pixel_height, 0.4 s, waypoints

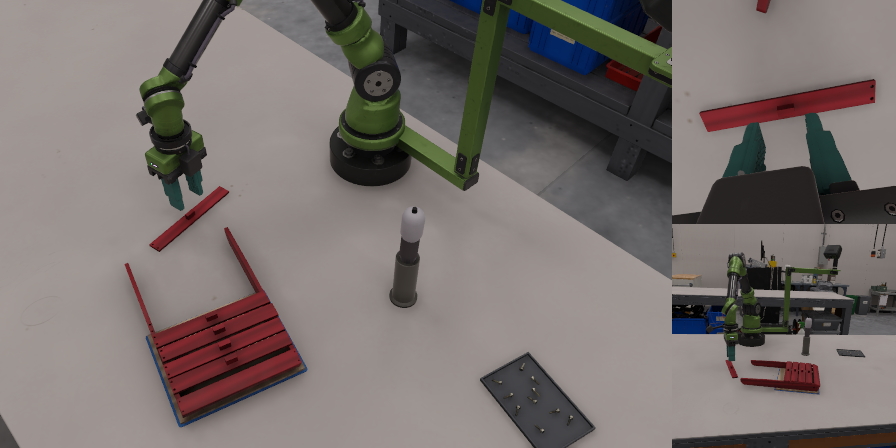R -279 848 872, 1 100 0, -59 0 -81, 38. Camera 910, 0 73 68, 100 0 0

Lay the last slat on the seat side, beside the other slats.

R188210020500499501493
